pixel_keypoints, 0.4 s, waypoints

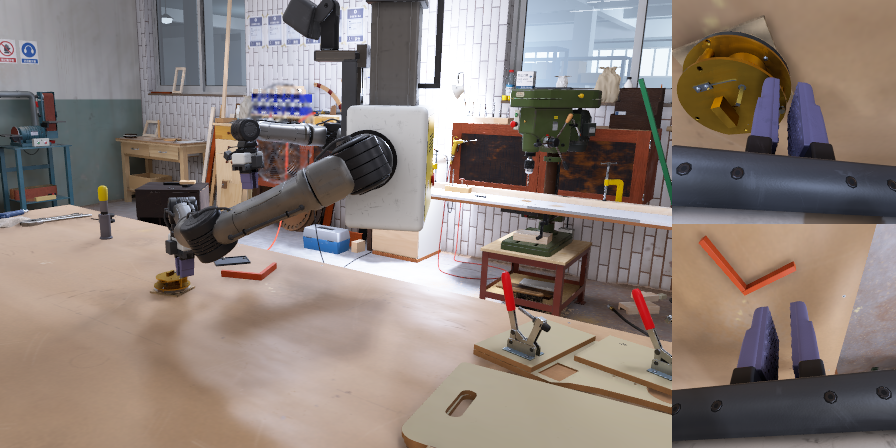R -274 -124 1867, 6 98 18, 53 -18 83, 14. L -420 131 1634, -1 98 22, 65 17 -74, 11. Base. Camera 557, 1 -98 -22

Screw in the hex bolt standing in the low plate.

R410384500 L348508500352573501347569500 B500500500
